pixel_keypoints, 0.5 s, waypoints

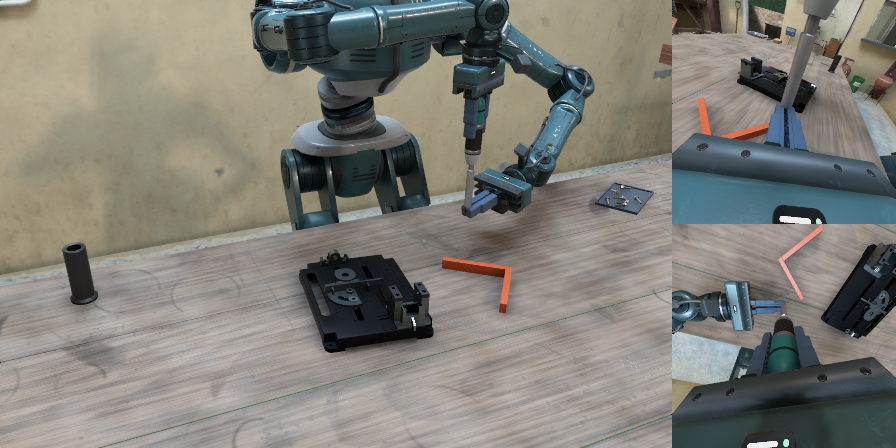R 255 -175 1186, 1 89 45, -61 36 -71, 30. L 263 -27 1266, -78 43 -46, -61 -36 70, 3. Base. Camera 655, 0 -89 -45

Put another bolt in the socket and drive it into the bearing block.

R643257499640353490634357508 L672440500629474498635479501 B500500500
